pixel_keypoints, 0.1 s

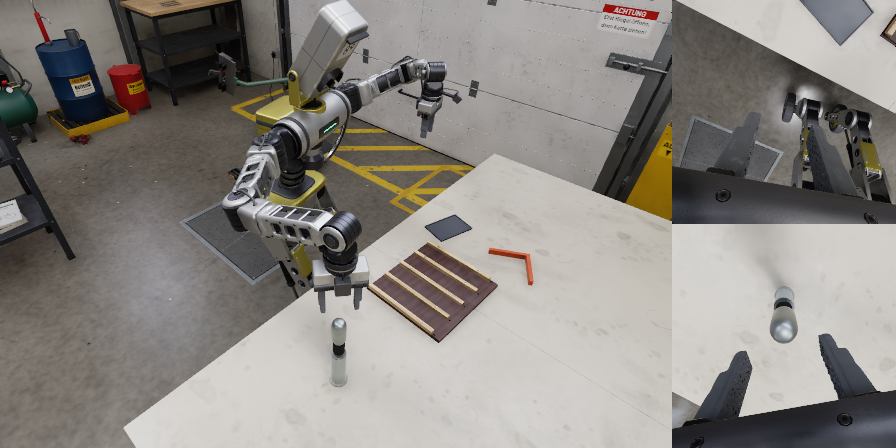R 8 174 920, -1 77 64, 99 -8 10, 62. L 318 -325 1492, 0 77 64, -52 55 -66, 44. Base. Camera 1011, 0 -77 -63

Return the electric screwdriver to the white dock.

done
